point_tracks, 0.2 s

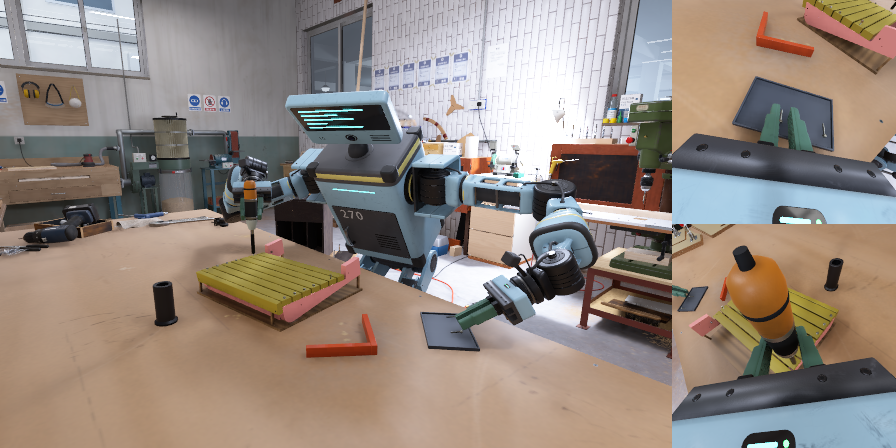R -240 -26 1080, 11 72 -68, -99 3 -13, 35. L 261 196 777, -86 49 13, 2 -22 98, 13. Base. Camera 1153, 0 -98 -22
0: (251.8, 186.2, 1.162)
1: (260.1, 213.7, 1.084)
2: (240.5, 214.3, 1.076)
10: (517.5, 291.8, 0.761)
11: (460.6, 315.6, 0.793)
12: (465.6, 323.2, 0.761)
base: (0.000, 0.000, 0.000)

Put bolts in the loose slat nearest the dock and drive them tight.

0: (251.4, 186.1, 1.162)
1: (253.5, 213.9, 1.082)
2: (246.3, 214.1, 1.079)
